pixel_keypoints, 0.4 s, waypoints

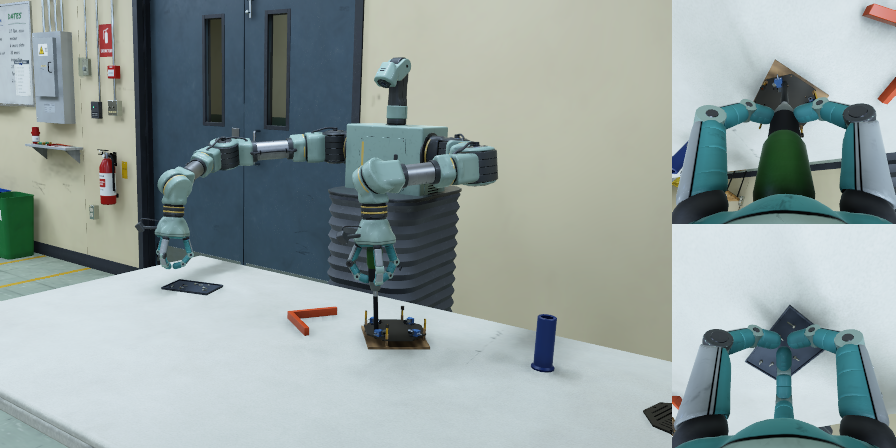R -473 127 1853, -7 100 5, 20 -4 98, 10, tips 0 -13 132, 11 7 133, -11 6 133. L 89 135 1467, 2 99 13, -91 -3 41, 23, tips 0 20 132, 16 -11 132, -18 -7 132. Base. Camera 538, 3 -98 -18

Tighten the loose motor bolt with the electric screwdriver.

R337502500332566498338564502t500500500i500500500m500500500 L537509500532587495545586505t500486490i479513482m522511483 B500499500
